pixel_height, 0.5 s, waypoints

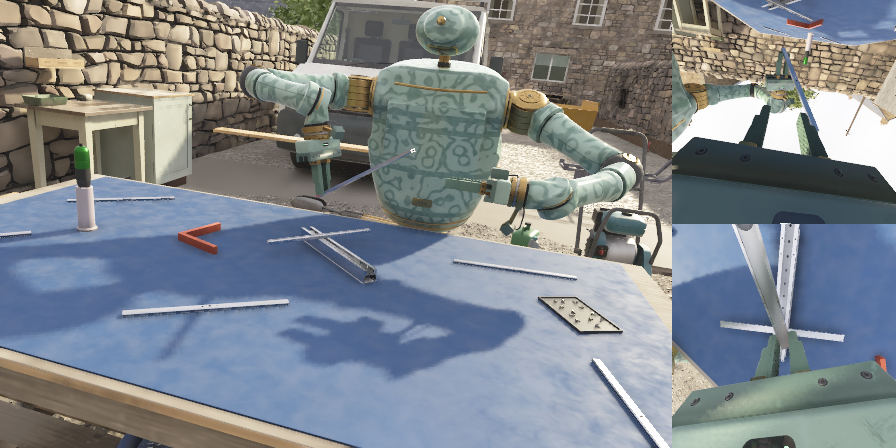R -6 294 1168, 19 98 -11, -65 4 -76, 14. L 276 227 1058, -94 0 34, -34 -11 -94, 38. Base. Camera 457, 3 31 95, 100 -9 0

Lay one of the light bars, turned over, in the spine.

R336193142529576491486 L480191218471500421500 B500500500
